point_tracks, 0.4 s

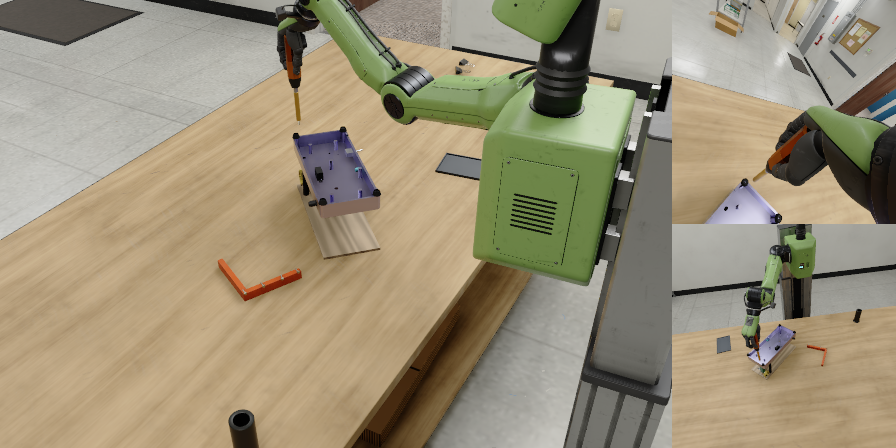R -97 -355 1566, 2 82 57, -47 -50 73, 20, tips 16 29 124, 24 62 125, 7 65 124, -10 43 56. Base. Camera 937, -4 -81 -58
0: (289.1, 11.7, 1.497)
1: (295.7, 67.8, 1.552)
2: (288.3, 61.9, 1.580)
3: (0.016, 0.029, 0.124)
4: (0.024, 0.062, 0.125)
5: (0.007, 0.065, 0.124)
6: (-0.010, 0.043, 0.056)
base: (0.000, 0.000, 0.000)

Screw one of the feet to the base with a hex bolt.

0: (286.1, 11.4, 1.494)
1: (291.5, 66.5, 1.553)
2: (286.7, 62.8, 1.571)
3: (0.018, 0.058, 0.113)
4: (0.021, 0.048, 0.120)
5: (0.006, 0.050, 0.118)
6: (-0.010, 0.042, 0.056)
